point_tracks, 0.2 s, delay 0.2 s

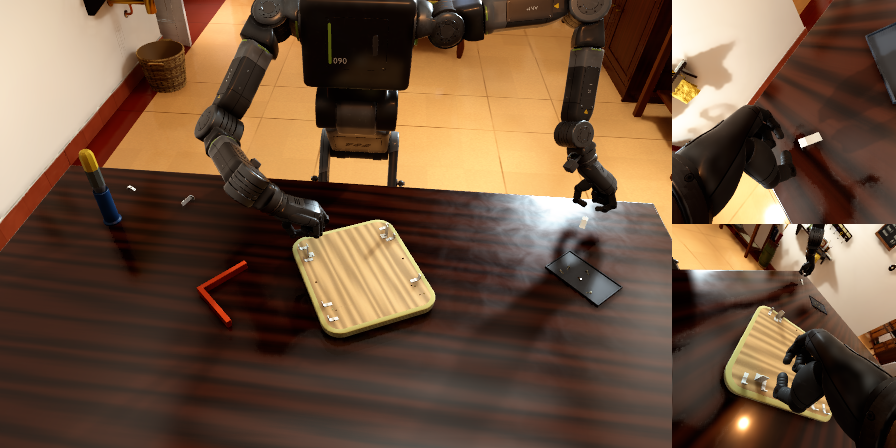R -64 27 1203, 11 72 69, 97 -22 8, 5, tips 17 32 106, 18 62 108, 6 43 74, -10 40 66, -21 39 60. L 680 -41 1377, 0 73 69, -88 -33 34, 10, tips 17 -29 106, 18 -65 108, 6 -43 74, -10 -40 66, -22 -39 59. Base. Camera 943, -1 -73 -68
0: (299.9, 195.7, 1.120)
1: (302.5, 235.7, 1.202)
2: (313.1, 233.3, 1.204)
3: (0.017, 0.032, 0.106)
4: (0.018, 0.062, 0.108)
5: (0.006, 0.043, 0.074)
6: (-0.010, 0.040, 0.066)
7: (-0.021, 0.039, 0.060)
10: (605.0, 172.3, 1.295)
11: (582.7, 206.1, 1.382)
12: (594.5, 209.7, 1.372)
13: (0.017, -0.029, 0.106)
14: (0.018, -0.065, 0.108)
15: (0.006, -0.043, 0.074)
16: (-0.010, -0.040, 0.066)
17: (-0.022, -0.039, 0.059)
base: (0.000, 0.000, 0.000)

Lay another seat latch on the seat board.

0: (299.9, 195.9, 1.120)
1: (302.5, 235.8, 1.201)
2: (313.1, 233.3, 1.203)
10: (600.4, 183.0, 1.291)
11: (578.2, 216.0, 1.379)
12: (590.0, 219.6, 1.369)
17: (-0.021, -0.039, 0.060)
